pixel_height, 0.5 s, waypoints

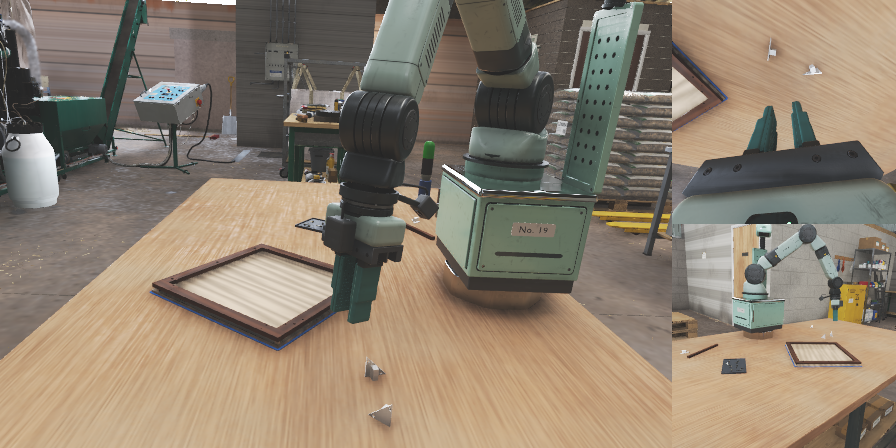R 33 265 520, -9 99 -7, 61 0 -80, 24. Camera 396, 2 29 96, 100 -5 0

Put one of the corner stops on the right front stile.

R383365077492479509500
